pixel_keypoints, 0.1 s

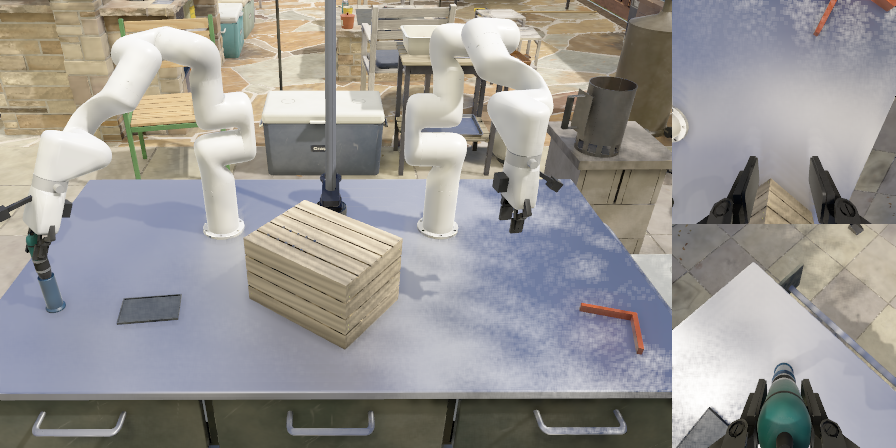R -713 54 1395, -30 93 23, -71 -38 60, 34. L 417 -15 1389, 0 85 53, 18 52 -83, 50. Camera 976, 0 -85 -53

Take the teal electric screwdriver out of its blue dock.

R212462500204535508201529493 L682422500
